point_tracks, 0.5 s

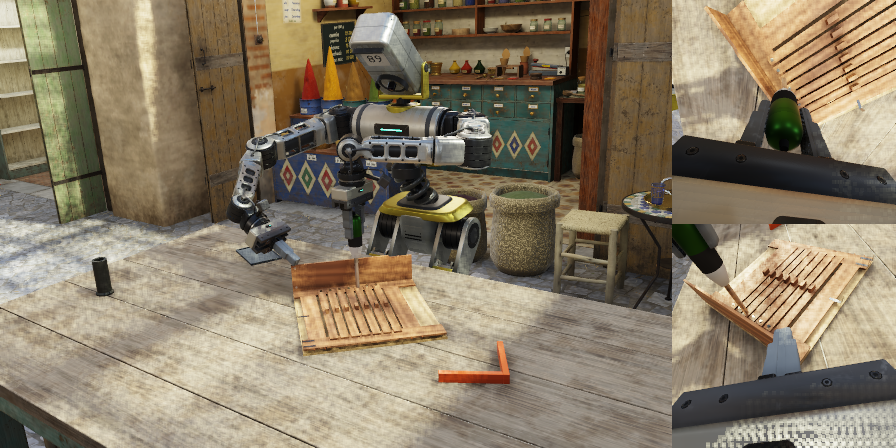R -106 89 1635, 71 62 -35, -61 27 -75, 0. L 45 18 1604, 5 95 30, -60 27 -75, 35. Base. Camera 677, -6 -95 -30
0: (261.1, 229.0, 1.677)
1: (295.5, 257.3, 1.642)
2: (290.3, 259.8, 1.627)
10: (351.2, 183.1, 1.568)
11: (346.9, 233.6, 1.583)
12: (359.9, 227.4, 1.625)
base: (0.000, 0.000, 0.000)

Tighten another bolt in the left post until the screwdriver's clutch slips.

0: (261.4, 230.3, 1.678)
1: (295.7, 259.0, 1.645)
2: (290.5, 261.5, 1.630)
10: (355.0, 178.0, 1.565)
11: (351.9, 228.0, 1.584)
12: (362.6, 223.0, 1.618)
